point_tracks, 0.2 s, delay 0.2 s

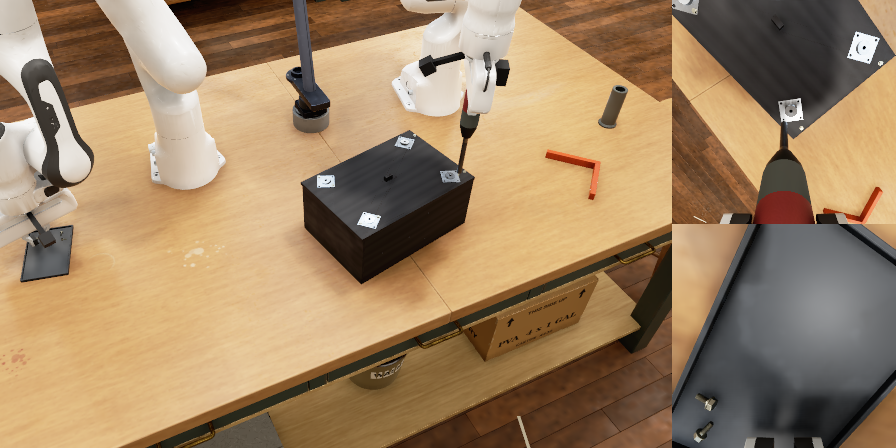R -655 30 1344, 0 70 71, -73 49 -48, 11. L 258 -235 1158, -3 70 71, 9 -71 70, 35. Camera 998, 0 -70 -71
0: (17.3, 196.5, 1.258)
1: (44.1, 233.0, 1.351)
2: (30.6, 239.9, 1.336)
10: (483.5, 41.5, 1.073)
11: (469.8, 91.2, 1.178)
12: (471.7, 107.7, 1.139)

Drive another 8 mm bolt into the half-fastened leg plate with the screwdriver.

0: (18.5, 198.4, 1.261)
1: (44.6, 235.0, 1.353)
2: (32.2, 241.4, 1.339)
10: (483.7, 40.9, 1.073)
11: (470.6, 95.8, 1.165)
12: (471.3, 101.9, 1.151)
